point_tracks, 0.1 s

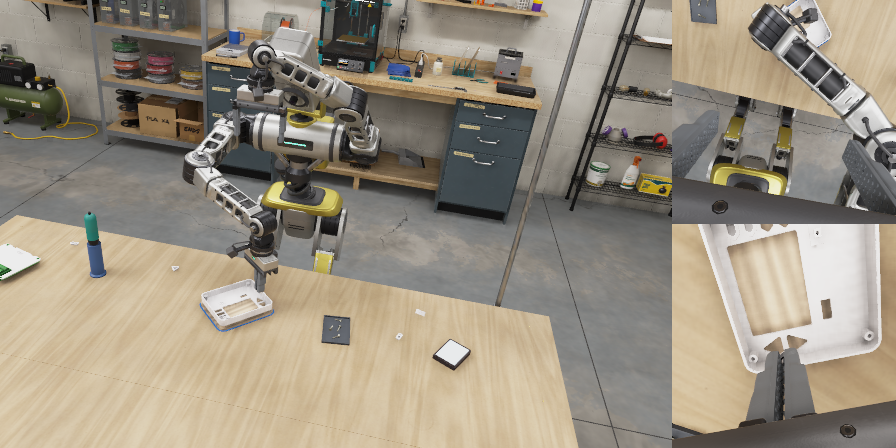R -220 181 1596, -11 87 49, -59 -45 67, 4. L -204 -238 1469, -10 87 49, -98 -17 11, 110. Base. Camera 1036, 9 -87 -49
0: (260.5, 250.7, 1.538)
1: (260.6, 287.9, 1.588)
2: (256.5, 283.5, 1.604)
10: (259.6, 88.8, 1.410)
11: (234.7, 129.6, 1.476)
12: (281.9, 137.2, 1.462)
base: (0.000, 0.000, 0.000)

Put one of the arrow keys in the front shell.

0: (261.4, 255.8, 1.540)
1: (261.4, 292.5, 1.592)
2: (258.0, 288.8, 1.605)
10: (259.6, 88.8, 1.411)
11: (234.7, 129.5, 1.477)
12: (281.9, 137.2, 1.462)
